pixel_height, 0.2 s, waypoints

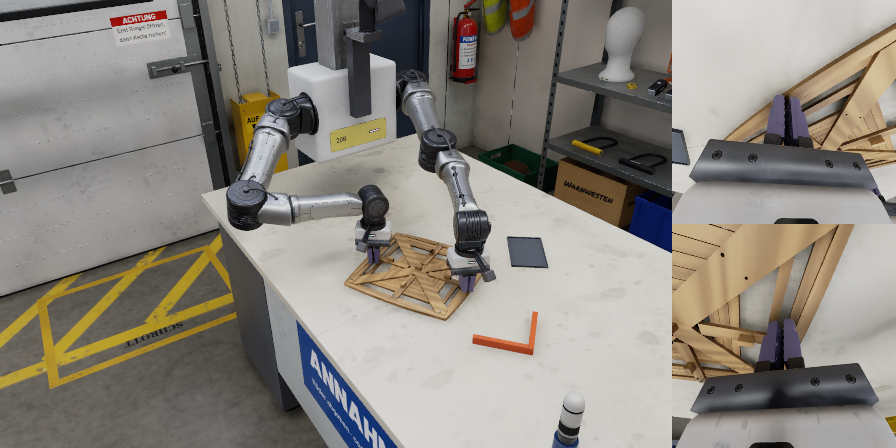R 52 869 1288, -1 100 0, -99 -1 16, 5. L 278 868 1139, 0 100 0, -100 0 -9, 5. Base. Camera 896, -3 51 86, 100 6 0

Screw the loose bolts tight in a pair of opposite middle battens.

R373255027500500500501 L465283028500500500501 B500500500
